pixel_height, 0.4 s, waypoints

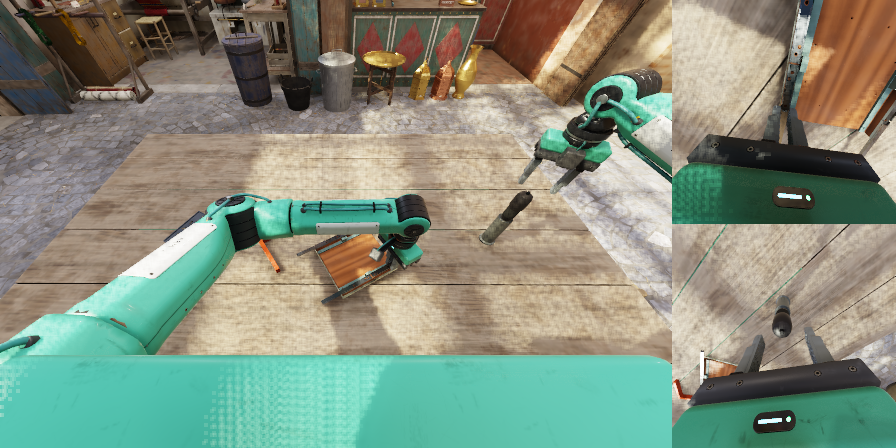R 499 395 431, 0 100 0, 86 0 -50, 60. L 157 590 317, 0 100 0, -49 0 87, 11. Base. Head 0 52. Camera 640, 0 79 61, 100 0 0

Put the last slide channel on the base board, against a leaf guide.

R538182246 L390263044500500500489 B500500500 E500500
